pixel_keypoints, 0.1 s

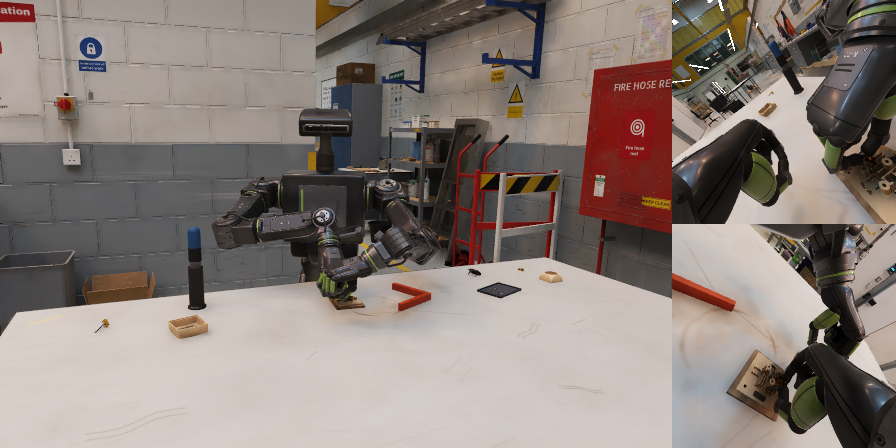R 4 200 1326, -5 99 11, 27 12 -95, 0, tips 18 38 106, 19 57 108, 7 44 66, -10 41 60, -21 41 54. L -13 191 1222, -30 91 27, 95 27 16, 0, tips 18 -43 106, 19 -52 107, 6 -45 62, -10 -43 56, -22 -42 51. Base. Camera 468, 1 -98 -19

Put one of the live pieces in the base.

R503545500t500503499i501497499m500500500r500500500l500500500 L509549500498614500490611500t504477482i505521483m500500500r500500500l500501500 B500500500
